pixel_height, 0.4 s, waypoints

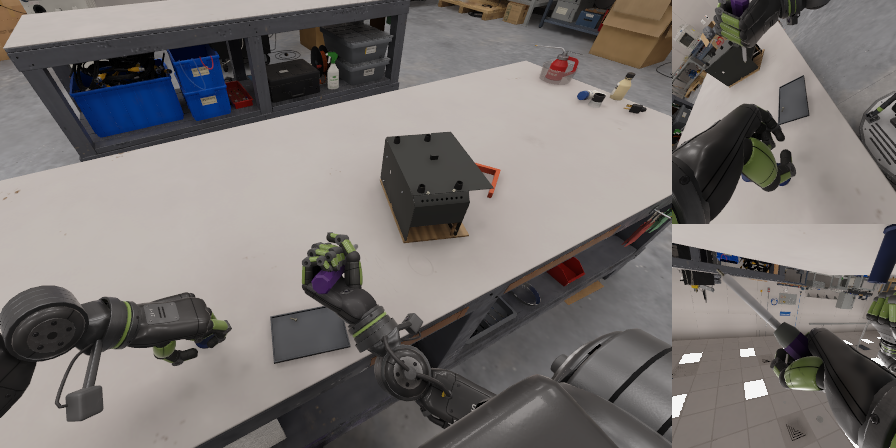R -6 351 329, -8 -74 67, -83 42 36, 0, tips 35 64 103, 20 39 66, 5 37 67, -9 32 64, -23 35 64. L -217 513 209, 3 100 2, -85 4 -53, 6, tips 18 -32 107, 18 -62 108, 6 -43 74, -10 -40 66, -21 -39 60. Base. Head -26 46. Camera 606, 0 72 70, 100 0 0

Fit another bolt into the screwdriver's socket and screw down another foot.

R384149320477536534500t499501500i500508491m499509490r498510487l501505482 L203349093500500500501t500500500i499500500m500500500r500500500l501500499 B500500500 E501500
